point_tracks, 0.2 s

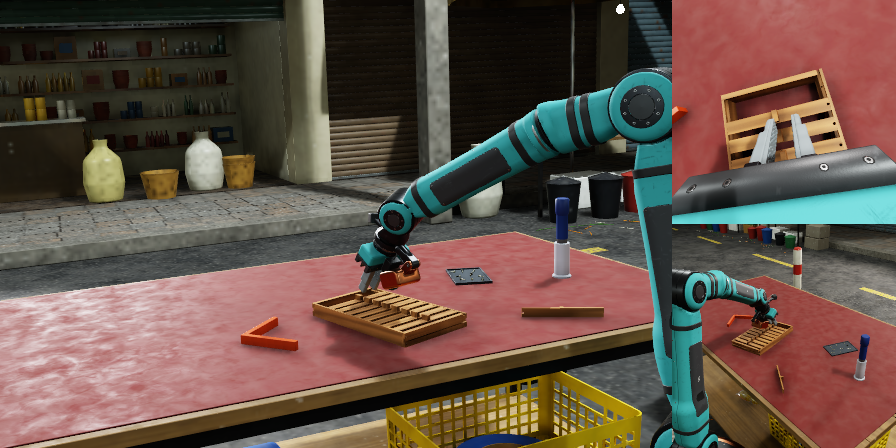R 76 140 1746, -29 75 60, 80 -15 58, 21. Base. Camera 532, -5 -98 -19
0: (385.3, 246.0, 1.674)
1: (361.0, 285.7, 1.734)
2: (375.0, 282.2, 1.757)
base: (0.000, 0.000, 0.000)

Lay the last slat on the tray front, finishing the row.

0: (406.1, 239.0, 1.663)
1: (384.7, 281.5, 1.722)
2: (400.1, 278.2, 1.743)
